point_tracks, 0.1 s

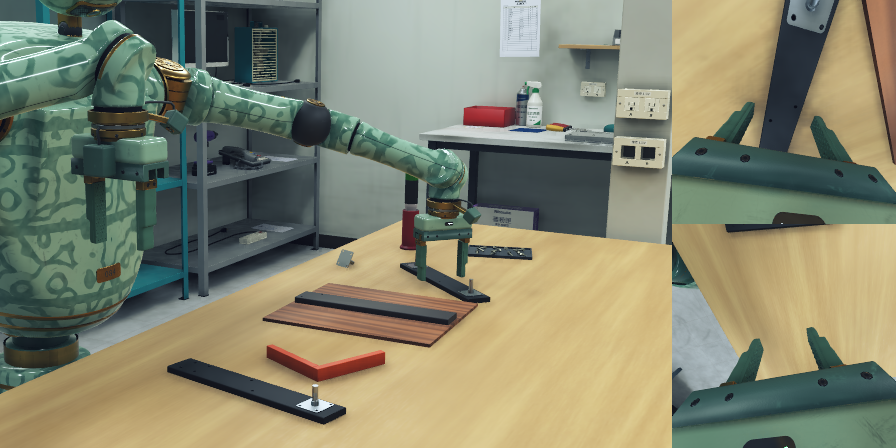R -258 14 1144, -2 98 20, 88 11 -47, 62. L 216 99 1943, -1 98 20, -93 6 -37, 80. Base. Camera 502, 2 -98 -20
0: (117.8, 135.5, 1.120)
1: (94.6, 231.1, 1.163)
2: (147.3, 239.0, 1.125)
10: (442.5, 214.0, 1.919)
11: (418.6, 273.6, 1.924)
12: (461.8, 269.6, 1.961)
base: (0.000, 0.000, 0.000)

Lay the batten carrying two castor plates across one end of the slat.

0: (117.7, 135.6, 1.120)
1: (94.5, 231.2, 1.163)
2: (147.3, 239.1, 1.124)
10: (442.3, 217.8, 1.921)
11: (418.6, 277.4, 1.926)
12: (461.9, 273.2, 1.963)
